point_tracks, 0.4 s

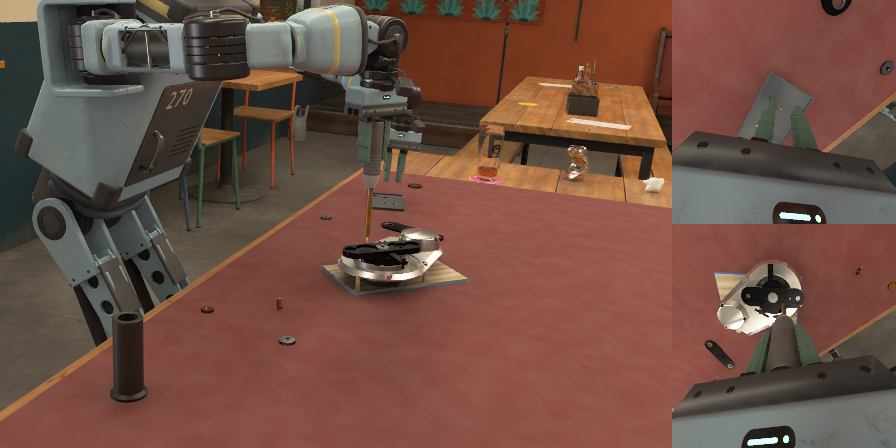R 66 -126 1423, -6 95 29, -75 15 -64, 31. L 144 -118 1997, -12 99 11, -96 -8 -28, 22. Base. Camera 532, 6 -96 -29
0: (376.7, 86.6, 1.388)
1: (381.8, 152.0, 1.439)
2: (361.4, 154.7, 1.406)
10: (397.7, 129.1, 1.984)
11: (383.9, 175.6, 1.991)
12: (399.4, 177.2, 2.003)
base: (0.000, 0.000, 0.000)

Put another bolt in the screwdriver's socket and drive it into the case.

0: (376.6, 86.0, 1.387)
1: (375.7, 152.2, 1.429)
2: (367.6, 153.3, 1.416)
10: (397.6, 137.6, 2.022)
11: (385.5, 182.3, 2.056)
12: (401.5, 183.8, 2.053)
